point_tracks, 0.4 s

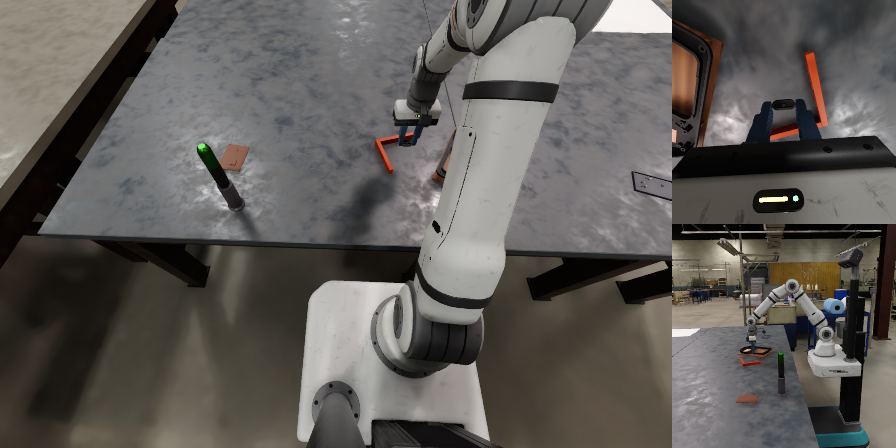R 208 -243 781, 0 48 88, -100 2 -2, 28. Base. Camera 658, 0 -48 -88
0: (417.9, 103.8, 0.675)
1: (414.7, 139.4, 0.781)
2: (398.4, 139.7, 0.780)
base: (0.000, 0.000, 0.000)

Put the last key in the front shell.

0: (456.0, 98.7, 0.684)
1: (447.5, 136.7, 0.786)
2: (432.5, 132.9, 0.793)
